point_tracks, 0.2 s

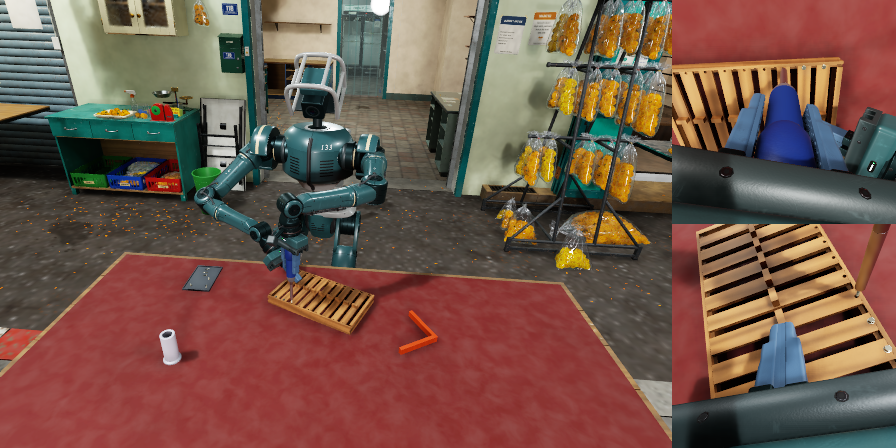R -133 186 1360, 63 76 -14, -59 36 -72, 0. L -140 132 1226, -4 88 46, -72 -35 60, 36. Base. Camera 1625, 3 -88 -47
0: (274.9, 250.2, 1.377)
1: (298.2, 275.9, 1.367)
2: (294.3, 278.6, 1.353)
10: (289.2, 231.7, 1.170)
11: (284.1, 262.0, 1.243)
12: (295.8, 269.3, 1.209)
base: (0.000, 0.000, 0.000)

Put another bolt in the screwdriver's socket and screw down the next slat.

0: (274.9, 250.2, 1.377)
1: (298.2, 275.8, 1.367)
2: (294.3, 278.5, 1.353)
10: (289.5, 231.8, 1.171)
11: (288.0, 264.3, 1.233)
12: (292.3, 267.0, 1.221)
